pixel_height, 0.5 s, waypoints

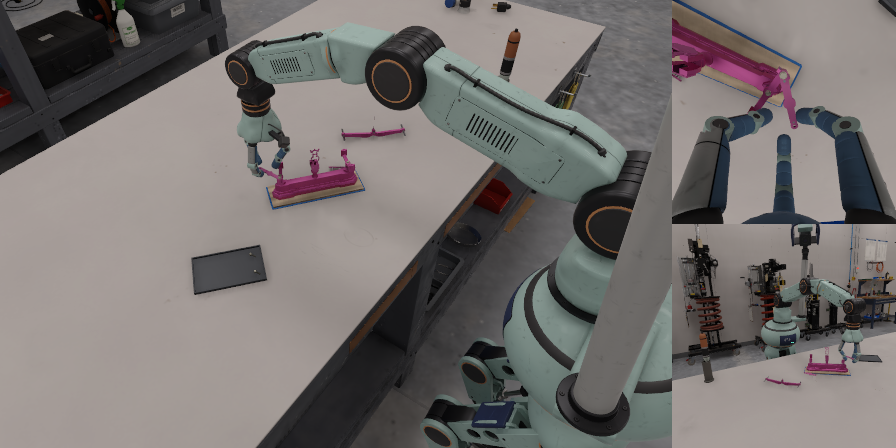R -169 750 900, 0 100 0, -98 0 -20, 32, tips 0 -24 147, 21 12 146, -20 12 146. Base. Camera 836, 0 73 69, 100 1 0

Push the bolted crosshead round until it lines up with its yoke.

R263164086500497500500t500500500i500499499m499500500 B500500500
